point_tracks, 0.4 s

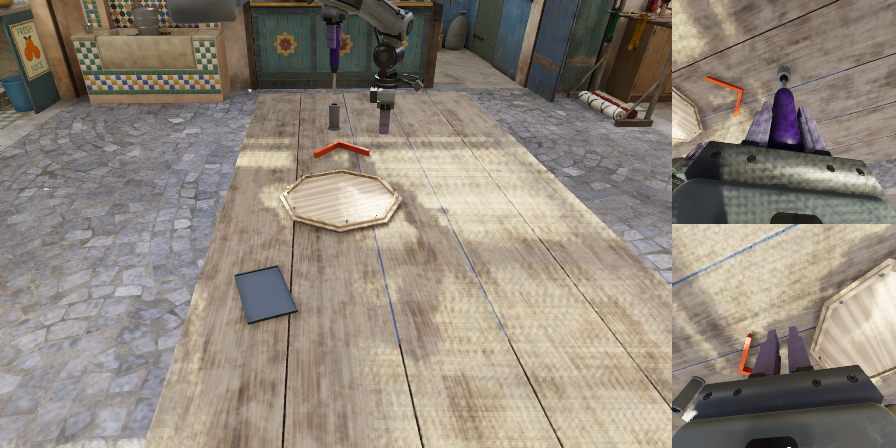R 143 -284 1307, 0 84 54, -11 54 -84, 16. L -6 -619 1511, -1 84 54, 45 -47 76, 34. Base. Camera 595, 1 -84 -54
0: (385.8, 86.3, 1.242)
1: (383.2, 125.0, 1.322)
2: (382.9, 129.3, 1.292)
10: (333.6, 3.5, 1.447)
11: (336.9, 41.1, 1.532)
12: (329.8, 43.7, 1.491)
base: (0.000, 0.000, 0.000)

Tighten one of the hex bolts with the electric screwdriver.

0: (385.8, 86.2, 1.242)
1: (383.3, 124.9, 1.322)
2: (383.0, 129.3, 1.292)
10: (333.9, 2.2, 1.444)
11: (335.1, 40.7, 1.516)
12: (332.2, 41.7, 1.500)
